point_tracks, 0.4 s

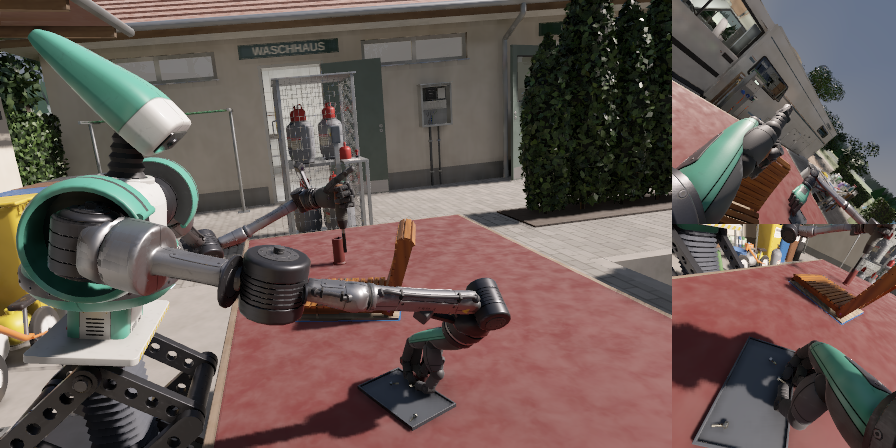R 141 294 819, -20 98 10, -40 -17 90, 0, tips 17 36 106, 18 58 108, 6 44 74, -10 40 66, -21 39 59. L 15 -85 1247, 13 17 -98, -96 27 -8, 0, tips 65 -96 79, 21 -40 74, 5 -41 76, -11 -35 72, -28 -43 75. Base. Camera 481, -9 -97 -22
0: (429.0, 323.8, 0.807)
1: (417.6, 391.0, 0.810)
2: (411.4, 385.5, 0.828)
3: (0.017, 0.036, 0.106)
4: (0.018, 0.058, 0.108)
5: (0.006, 0.044, 0.074)
6: (-0.010, 0.040, 0.066)
7: (-0.021, 0.039, 0.059)
10: (334.9, 187.6, 1.365)
11: (337.0, 192.6, 1.247)
12: (344.1, 190.6, 1.248)
13: (0.065, -0.096, 0.079)
14: (0.021, -0.040, 0.074)
15: (0.005, -0.041, 0.076)
16: (-0.011, -0.035, 0.072)
17: (-0.028, -0.043, 0.075)
base: (0.000, 0.000, 0.000)

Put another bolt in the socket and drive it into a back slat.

0: (428.7, 325.9, 0.807)
1: (417.3, 393.1, 0.810)
2: (411.1, 387.5, 0.828)
3: (0.019, 0.041, 0.104)
4: (0.019, 0.052, 0.105)
5: (0.006, 0.044, 0.071)
6: (-0.010, 0.040, 0.063)
7: (-0.021, 0.039, 0.057)
10: (334.8, 187.1, 1.364)
11: (336.9, 192.4, 1.246)
12: (344.1, 190.4, 1.248)
14: (0.021, -0.041, 0.071)
15: (0.005, -0.041, 0.073)
16: (-0.011, -0.036, 0.069)
17: (-0.029, -0.042, 0.074)
